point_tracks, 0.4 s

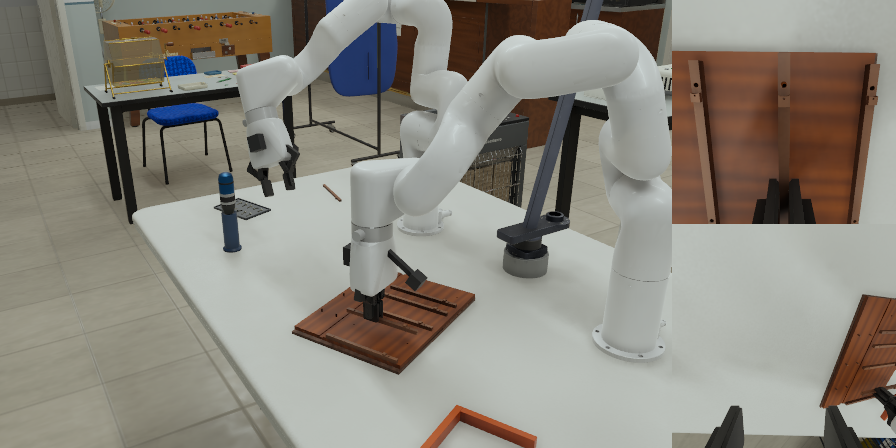R -136 -93 1518, 24 97 -3, 83 -22 -51, 56. L 70 158 1225, 3 93 37, -58 32 -75, 6. Camera 688, -3 -92 -39
0: (265.1, 133.9, 1.521)
1: (264.5, 187.3, 1.538)
2: (289.9, 179.3, 1.499)
10: (371.4, 248.4, 1.181)
11: (368.4, 309.1, 1.216)
12: (375.7, 303.5, 1.235)

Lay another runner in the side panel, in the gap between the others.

0: (272.4, 127.0, 1.601)
1: (268.9, 177.5, 1.622)
2: (295.9, 171.7, 1.594)
10: (370.9, 258.5, 1.189)
11: (368.7, 317.8, 1.226)
12: (374.3, 313.4, 1.241)
